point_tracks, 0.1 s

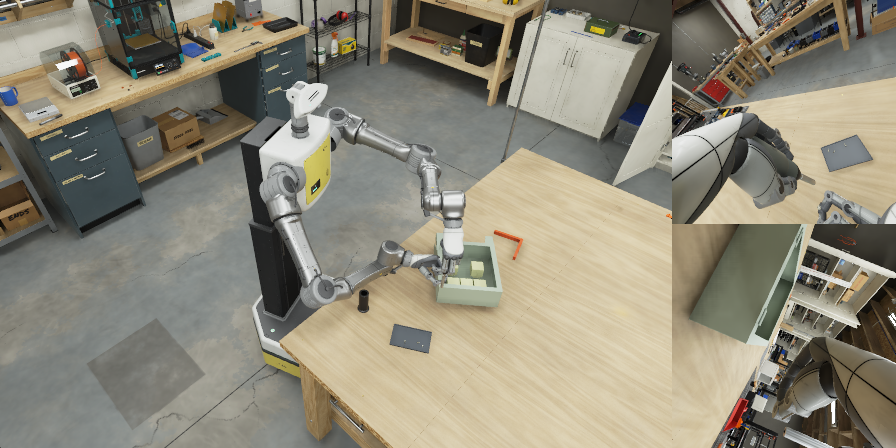R 404 219 1778, 56 72 -41, 82 -42 38, 0, tips 19 44 122, 20 56 122, 7 48 69, -11 46 61. L 383 144 1658, 5 68 73, 0 -73 68, 21, tips 15 -31 133, 27 -68 134, 7 -69 134, -11 -46 60. Base. Camera 1554, -1 -74 -68
0: (422.5, 257.4, 1.827)
1: (441.0, 282.7, 1.774)
2: (444.9, 280.2, 1.782)
3: (0.019, 0.044, 0.122)
4: (0.020, 0.056, 0.122)
5: (0.007, 0.048, 0.069)
6: (-0.011, 0.046, 0.061)
10: (449.3, 241.7, 1.571)
11: (443.9, 259.6, 1.673)
12: (445.8, 269.0, 1.644)
13: (0.015, -0.031, 0.133)
14: (0.027, -0.068, 0.134)
15: (0.007, -0.069, 0.134)
16: (-0.011, -0.046, 0.060)
base: (0.000, 0.000, 0.000)

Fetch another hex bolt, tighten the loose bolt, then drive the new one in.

0: (421.5, 258.9, 1.820)
1: (440.0, 284.4, 1.768)
2: (443.9, 281.8, 1.775)
3: (0.019, 0.048, 0.120)
4: (0.021, 0.052, 0.121)
10: (448.8, 241.2, 1.570)
11: (444.8, 260.9, 1.666)
12: (445.1, 266.8, 1.648)
13: (0.008, -0.065, 0.119)
14: (0.024, -0.054, 0.129)
15: (0.006, -0.053, 0.126)
16: (-0.011, -0.046, 0.061)
base: (0.000, 0.000, 0.001)
